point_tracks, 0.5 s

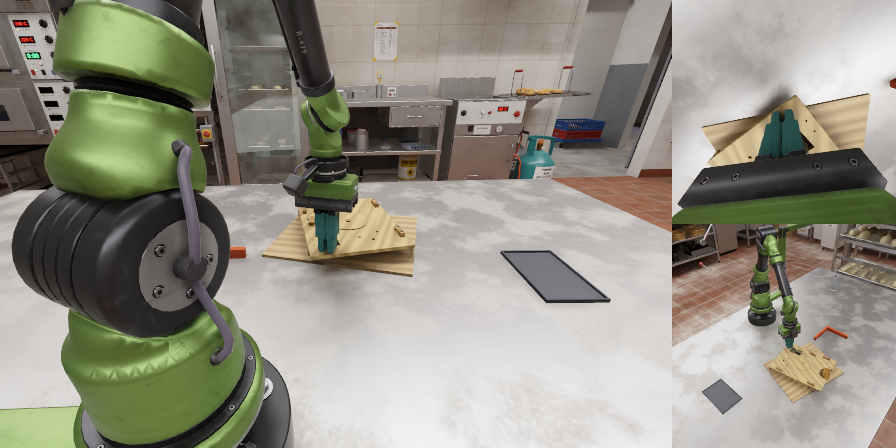R -15 34 549, 0 91 43, -96 -12 26, 5. Camera 314, -1 -90 -43
0: (325.6, 176.4, 0.497)
1: (333.6, 243.3, 0.545)
2: (320.0, 241.4, 0.552)

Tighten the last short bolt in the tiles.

0: (324.1, 177.0, 0.500)
1: (331.4, 244.6, 0.544)
2: (319.8, 240.8, 0.557)
